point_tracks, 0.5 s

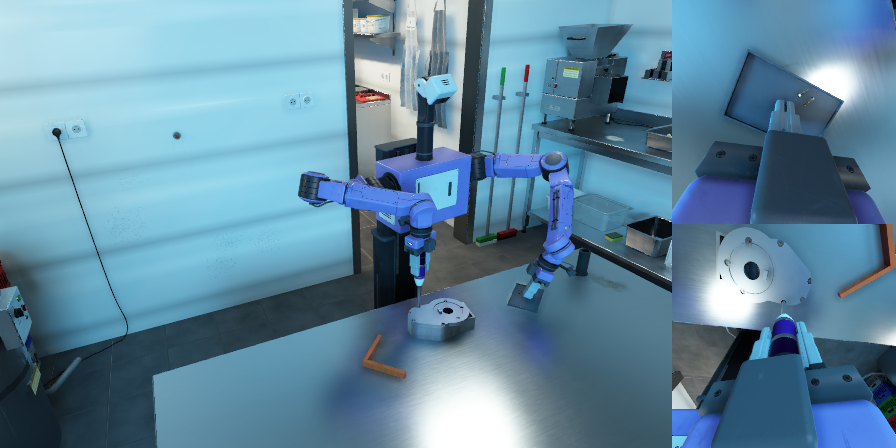R 263 140 1431, 6 90 43, -76 32 -57, 35. L 677 246 1602, -28 83 48, 25 -42 87, 2. Base. Camera 964, -5 -90 -43
0: (419.6, 233.5, 1.379)
1: (424.4, 264.3, 1.446)
2: (413.0, 270.8, 1.415)
10: (544.3, 266.1, 1.544)
11: (526.8, 291.1, 1.612)
12: (527.5, 294.5, 1.593)
base: (0.000, 0.000, 0.000)

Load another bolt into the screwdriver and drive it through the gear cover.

0: (419.8, 235.6, 1.382)
1: (423.4, 266.8, 1.447)
2: (414.1, 272.2, 1.422)
10: (544.3, 266.3, 1.545)
11: (526.8, 291.4, 1.612)
12: (527.5, 294.6, 1.594)
base: (0.000, 0.000, -0.001)
